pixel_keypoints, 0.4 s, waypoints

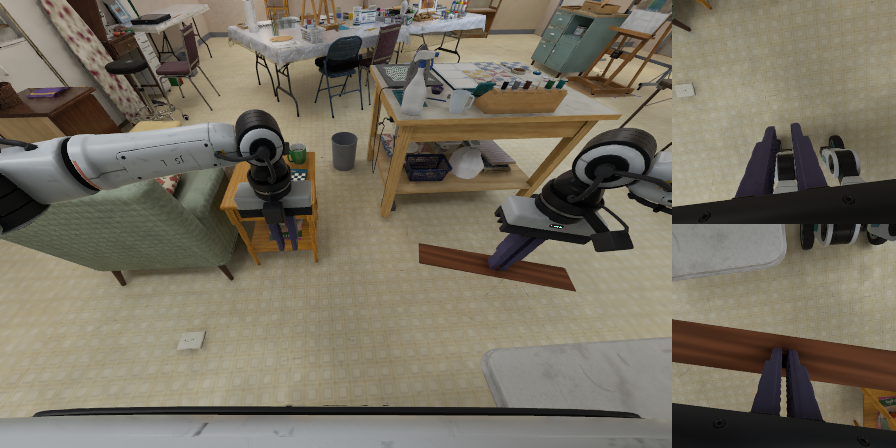R 350 83 482, 0 64 76, -98 -16 13, 7. L -110 46 516, -1 65 76, 100 -5 5, 19. Base. Head 0 50. Camera 571, 0 -64 -77

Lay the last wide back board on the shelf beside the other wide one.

R723521459684574468674569468 L459470506474524504457525507 B431505414
